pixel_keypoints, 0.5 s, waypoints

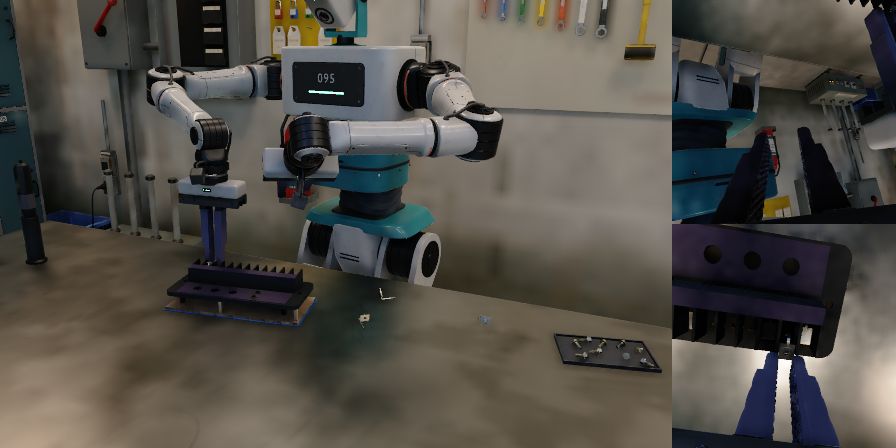R -253 70 1216, -3 95 31, -97 -10 24, 12. L -90 -67 1156, -19 26 95, -98 1 -20, 28. Base. Camera 495, 0 -96 -29

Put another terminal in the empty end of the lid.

R377467499383550501374548498 L462417500442448500466449500 B500500500
